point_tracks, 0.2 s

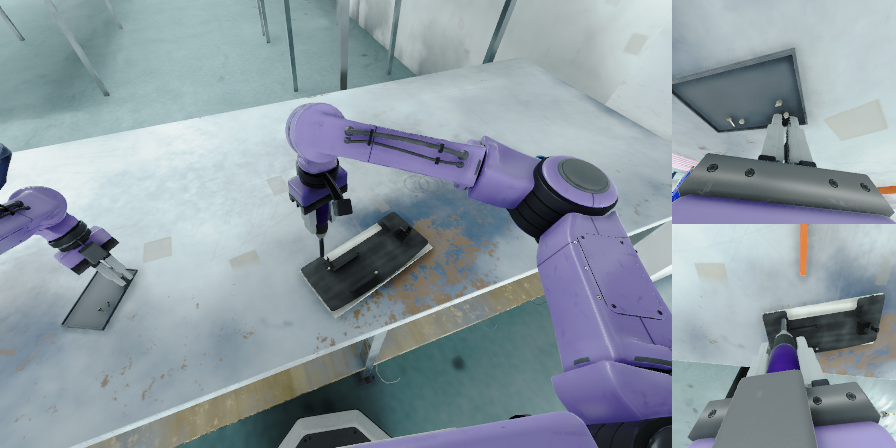R -32 -8 596, -2 60 80, 79 -49 38, 37. L -501 125 696, 34 72 60, 50 -68 54, 9. Base. Camera 643, 0 -62 -78
0: (317.1, 175.6, 0.500)
1: (307.4, 226.0, 0.585)
2: (330.3, 212.4, 0.606)
10: (77.4, 241.0, 0.623)
11: (126.8, 271.3, 0.703)
12: (115.9, 281.0, 0.688)
base: (0.000, 0.000, 0.000)

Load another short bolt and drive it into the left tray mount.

0: (317.1, 175.3, 0.499)
1: (314.8, 221.3, 0.591)
2: (323.1, 216.4, 0.599)
10: (77.1, 241.5, 0.623)
11: (126.1, 272.2, 0.702)
12: (116.3, 280.9, 0.688)
